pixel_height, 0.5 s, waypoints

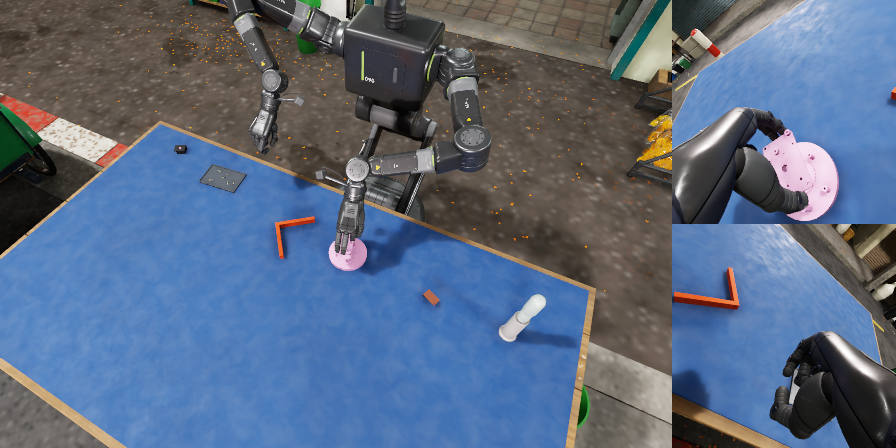R -235 921 984, 0 100 0, -48 0 -88, 5, tips 18 32 106, 18 62 108, 6 43 74, -10 40 66, -21 39 59. L 11 975 656, -7 100 0, 15 1 99, 75, tips 15 -2 124, 23 -92 125, 6 -92 125, -10 -41 59, -22 -40 53. Base. Camera 1065, -1 81 59, 100 1 0

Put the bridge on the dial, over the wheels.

R269148144500500500501t500500500i500500500m500500499r500500500l500500500 L342238082500500500486t500493500i500504500m500503500r500501501l500500500 B500501500
